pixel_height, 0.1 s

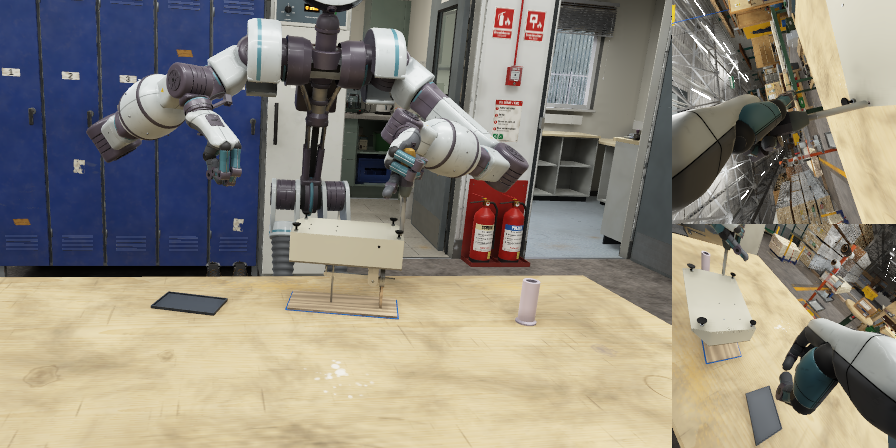R -244 258 1343, 0 100 0, 63 0 -77, 0, tips 24 45 133, 27 71 135, 8 54 93. L 219 204 1279, 62 35 -71, 72 11 68, 0, tips 85 -117 98, 31 -42 84, 7 -44 73. Base. Camera 532, 2 24 97, 100 -6 0

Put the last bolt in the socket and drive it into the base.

R220185274t500500500i500500500m500500499 L430181322499500499500t499500501i500499495m500496495 B500500500
